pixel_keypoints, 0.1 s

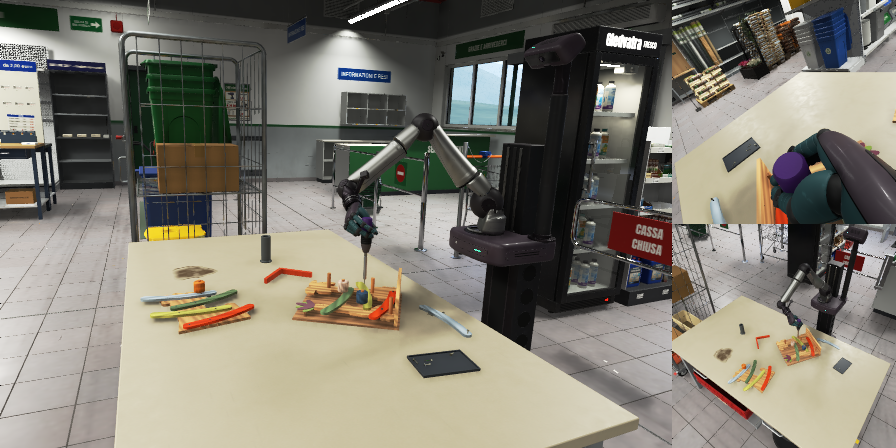R 118 26 1473, 66 66 -36, -60 19 -77, 0, tips 16 42 123, 24 55 124, 6 57 124, -10 43 56, -22 42 51. Base. Camera 573, 3 -98 -22

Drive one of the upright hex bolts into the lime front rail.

R511477501538514501534516501t500507498i499497499m500497499r499499500l500500500
